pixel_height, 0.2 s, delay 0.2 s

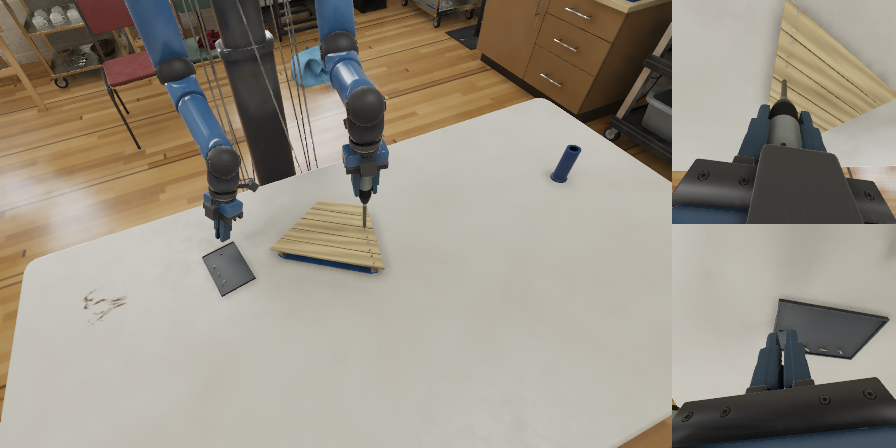R -349 773 628, -24 95 -22, 80 7 -59, 8. L 34 637 647, 0 100 0, -99 0 -17, 33. Base. Camera 832, -4 76 64, 100 6 0

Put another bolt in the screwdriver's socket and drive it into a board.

R219235058504553496501 L364187196500500500467 B500500500
